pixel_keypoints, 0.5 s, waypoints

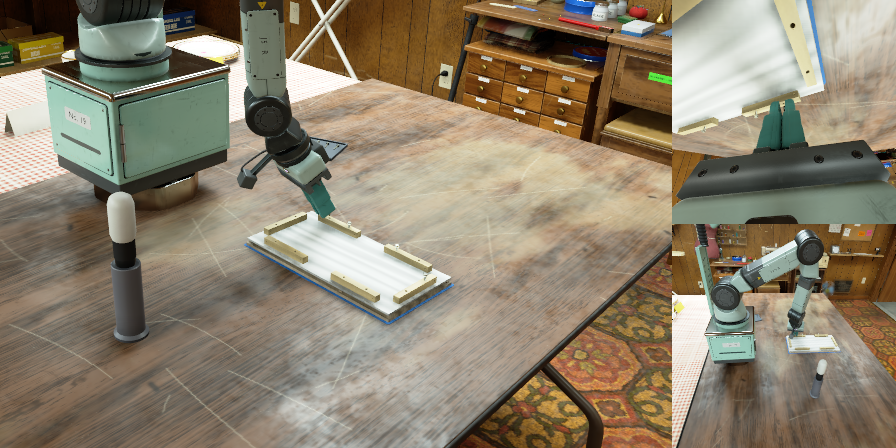R -22 -30 1371, 38 68 63, -54 -39 74, 6. Camera 655, 5 -89 -46

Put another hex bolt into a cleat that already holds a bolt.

R459400502490480503484473500
